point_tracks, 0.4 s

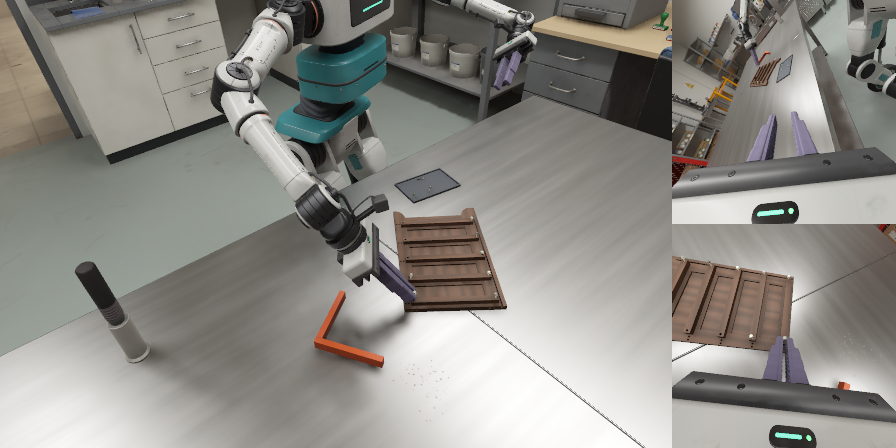R 138 133 857, 65 62 43, -6 61 -79, 6. L 516 -437 1368, -39 86 -34, -48 13 87, 27. Base. Camera 703, -8 -77 -64
0: (368.0, 255.1, 0.805)
1: (406.0, 286.7, 0.868)
2: (406.8, 296.6, 0.847)
10: (511.6, 53.6, 1.409)
11: (495.7, 84.7, 1.389)
12: (508.0, 78.5, 1.348)
base: (0.000, 0.000, 0.000)

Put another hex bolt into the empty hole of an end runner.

0: (367.3, 256.4, 0.809)
1: (405.3, 289.0, 0.869)
2: (405.9, 296.5, 0.853)
10: (511.7, 53.6, 1.409)
11: (495.8, 84.7, 1.389)
12: (508.0, 78.6, 1.348)
